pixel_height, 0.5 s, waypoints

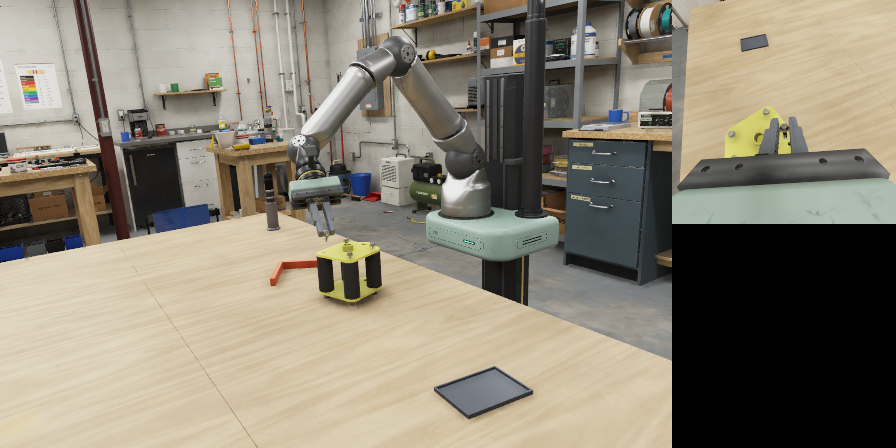R -41 267 1023, 20 69 -70, -96 0 -27, 13. Base. Camera 426, -2 24 97, 100 7 0

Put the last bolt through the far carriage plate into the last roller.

R322230153491501498487 B500500500
